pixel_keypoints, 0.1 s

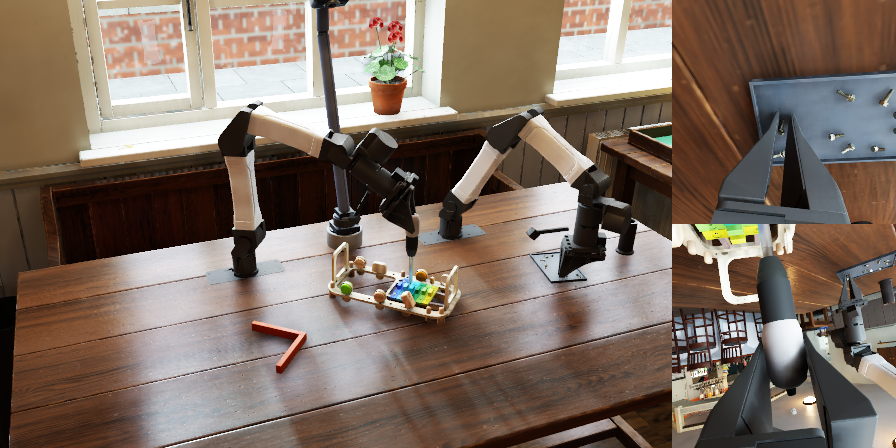R 177 5 1725, 79 61 4, 27 -42 87, 34. L 574 123 1868, 0 90 44, 13 -44 89, 10. Camera 952, -1 -90 -44

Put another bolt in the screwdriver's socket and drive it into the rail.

R534455500572508503576496498 L729509500722568498723574502
